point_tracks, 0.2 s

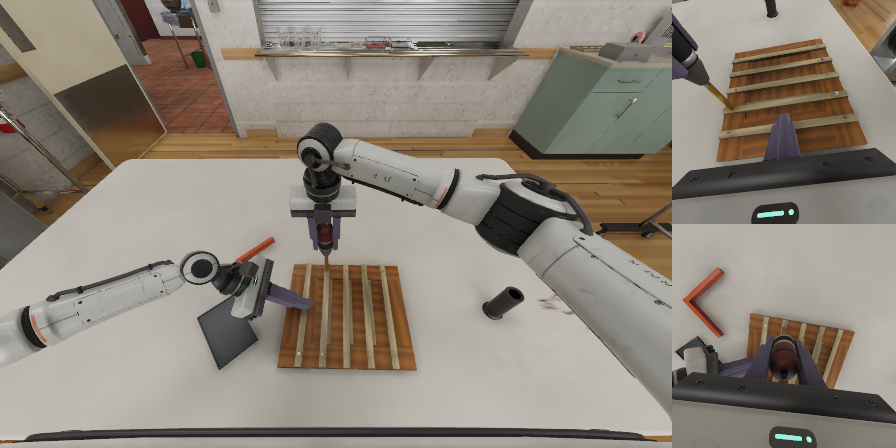R -26 49 555, 0 67 75, 100 0 1, 37. L -80 204 570, 72 47 52, -1 75 -66, 0. Base. Head 0 48. Camera 593, 0 -67 -74
0: (322.9, 207.9, 0.466)
1: (313.3, 242.7, 0.555)
2: (336.1, 242.6, 0.555)
10: (261.6, 288.2, 0.507)
11: (303.0, 307.0, 0.563)
12: (303.9, 299.3, 0.576)
base: (0.000, 0.000, 0.000)
head: (-0.001, 0.838)

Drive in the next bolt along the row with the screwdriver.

0: (323.2, 209.5, 0.471)
1: (321.1, 243.8, 0.560)
2: (329.1, 243.7, 0.560)
10: (262.0, 289.7, 0.511)
11: (302.7, 308.7, 0.567)
12: (303.5, 301.0, 0.580)
